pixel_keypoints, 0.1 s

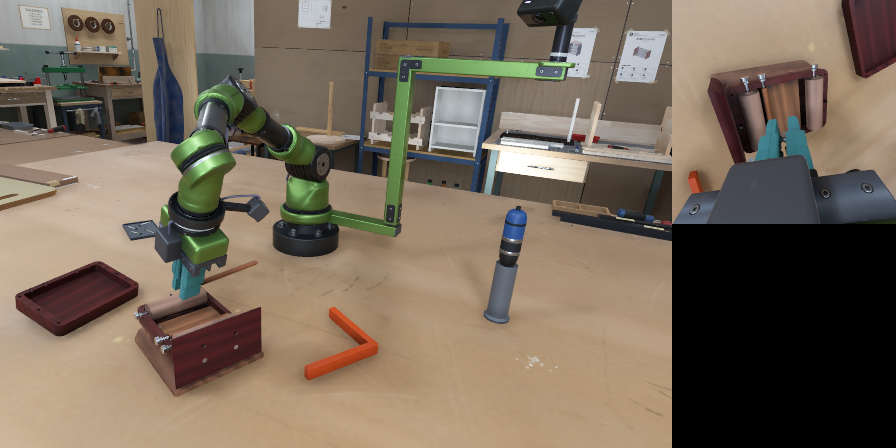R -219 89 648, -29 75 59, -65 -61 45, 11. Camera 450, 5 -94 -35

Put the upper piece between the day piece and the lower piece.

R327509508324604514316585511
